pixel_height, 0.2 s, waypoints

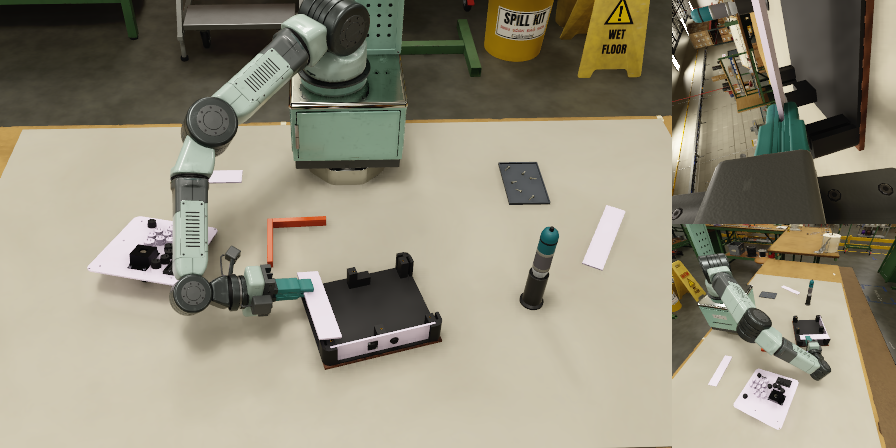R -61 1093 940, 94 22 27, -21 98 -6, 3. Camera 1168, 0 70 72, 100 0 0

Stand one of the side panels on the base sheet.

R313279096500497512498
